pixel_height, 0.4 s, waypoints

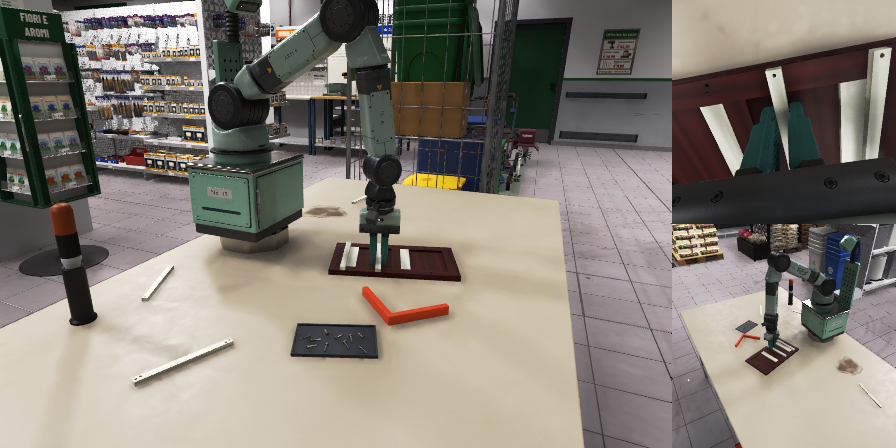R 106 423 993, 0 100 0, -99 0 12, 14. Camera 450, 0 32 95, 100 0 0

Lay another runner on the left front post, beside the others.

R377252041500500500548
